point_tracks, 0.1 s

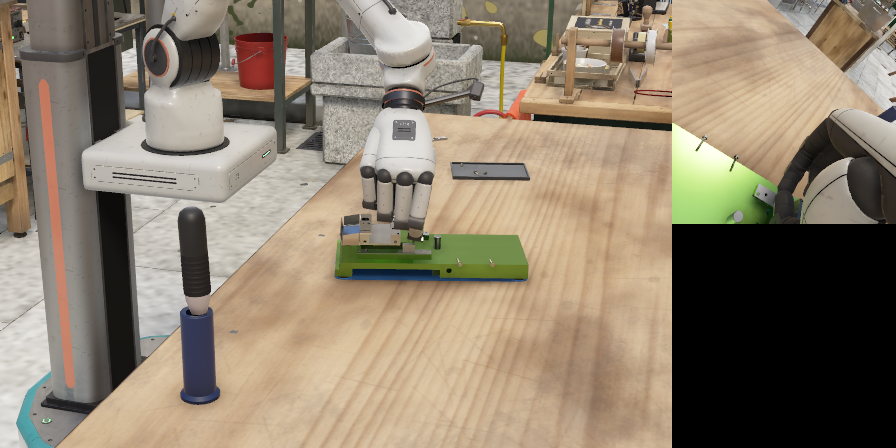R 117 22 1695, -1 94 34, -8 34 -94, 0, tips 25 59 154, 27 75 156, 9 63 95, -14 59 84, -30 58 77. Base. Camera 1415, 0 -94 -34
0: (414.4, 161.6, 1.654)
1: (412.2, 235.3, 1.705)
2: (411.9, 239.9, 1.686)
3: (0.025, 0.059, 0.154)
4: (0.027, 0.075, 0.156)
5: (0.009, 0.063, 0.095)
6: (-0.014, 0.059, 0.084)
7: (-0.030, 0.058, 0.077)
base: (0.000, 0.000, 0.000)

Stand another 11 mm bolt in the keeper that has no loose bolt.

0: (413.8, 164.6, 1.655)
1: (411.9, 238.2, 1.706)
2: (411.7, 242.9, 1.687)
3: (0.025, 0.061, 0.153)
4: (0.028, 0.073, 0.155)
6: (-0.014, 0.060, 0.084)
